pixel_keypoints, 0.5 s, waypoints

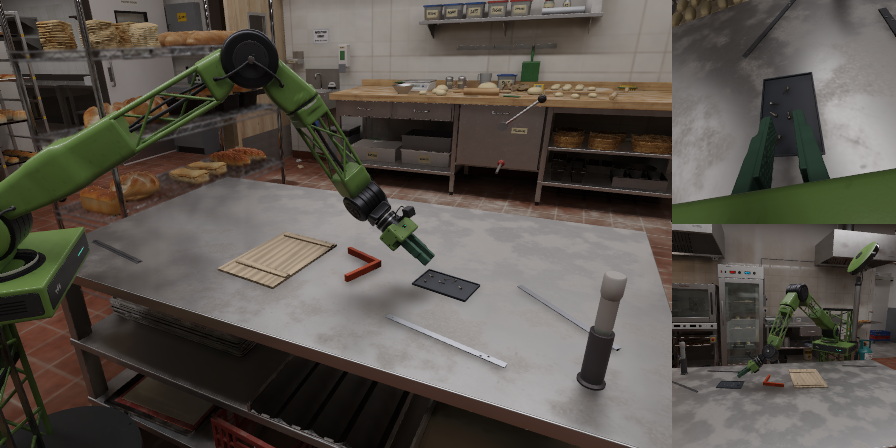R 250 98 1174, 71 68 -19, -51 32 -80, 22. Base. Camera 601, -3 -93 -38

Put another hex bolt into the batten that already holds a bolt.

R568526495607564488602574488 B500500500
